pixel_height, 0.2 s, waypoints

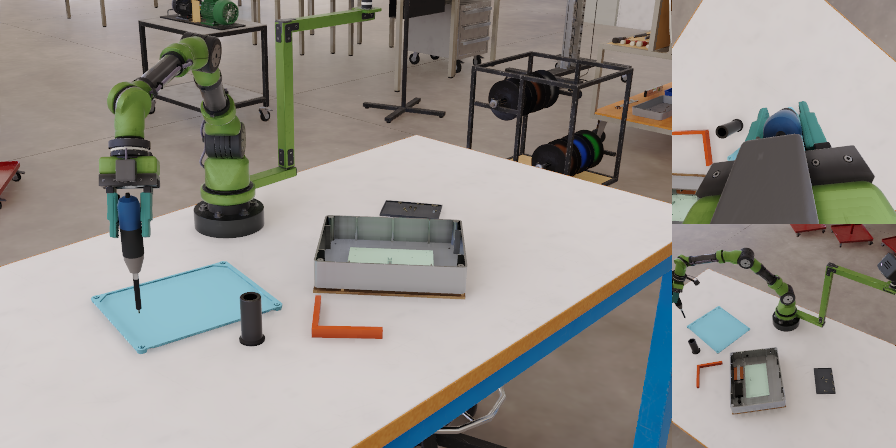R -345 562 1300, 3 89 -46, -100 -1 -8, 42. Camera 803, 0 39 92, 100 0 0

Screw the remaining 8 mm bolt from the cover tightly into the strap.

R148210272500499500460
